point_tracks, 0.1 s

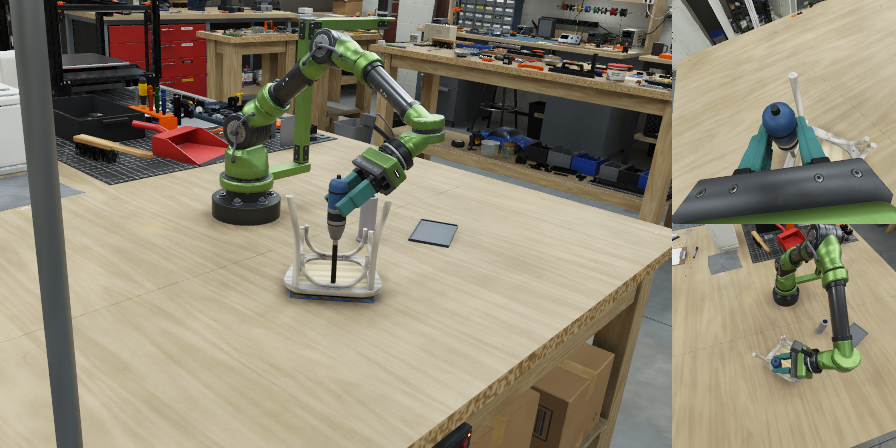R 5 -38 1216, -76 64 -14, -44 -35 83, 35. Camera 596, 6 -93 -36
0: (387.4, 160.9, 1.232)
1: (344.7, 207.2, 1.193)
2: (331.1, 197.4, 1.238)

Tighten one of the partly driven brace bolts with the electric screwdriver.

0: (387.1, 162.7, 1.233)
1: (343.2, 208.4, 1.198)
2: (332.1, 200.3, 1.236)
